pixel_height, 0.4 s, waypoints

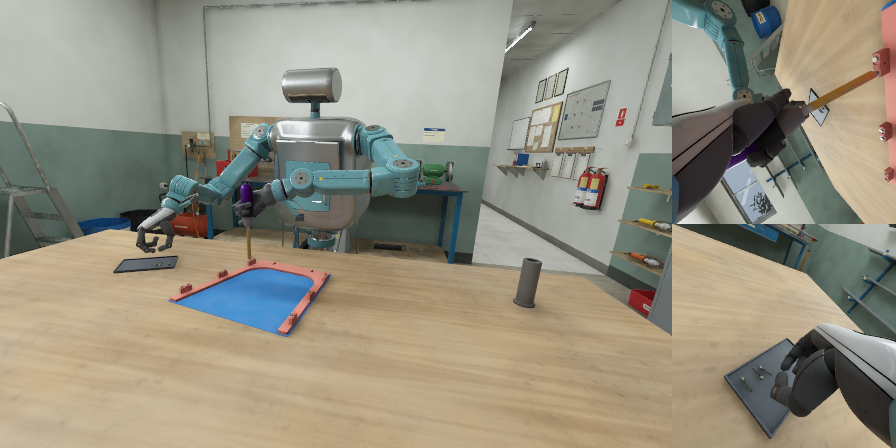R -515 321 854, 18 96 -23, -76 -1 -65, 0, tips 17 37 106, 19 57 108, 6 44 74. L -283 190 815, -65 37 -66, 69 -6 -72, 0, tips 66 -95 79, 21 -30 76, 5 -27 63. Base. Camera 353, 1 24 97, 100 -4 0

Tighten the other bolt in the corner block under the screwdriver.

R156253032t500500500i500500501m500500499 L229218155500500499501t498500501i501500491m500494495
